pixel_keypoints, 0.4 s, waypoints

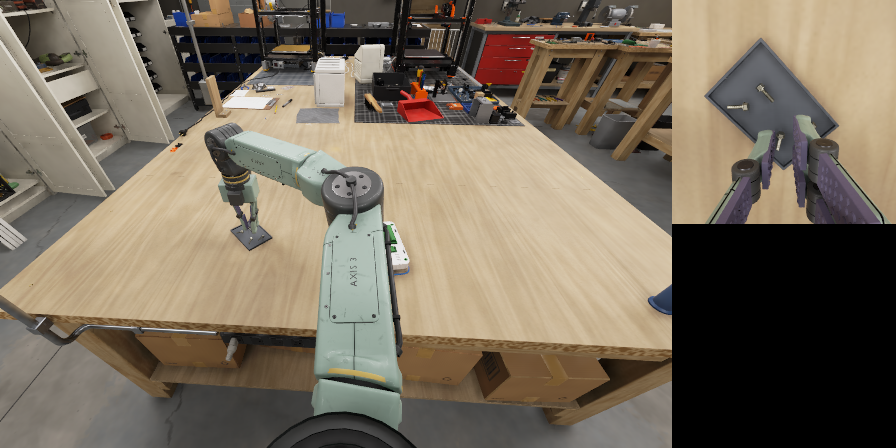R -246 0 771, 0 75 66, 100 0 0, 14. Base. Camera 567, 0 -75 -66

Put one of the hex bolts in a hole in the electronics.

R406459521409507522420510516 B500500500
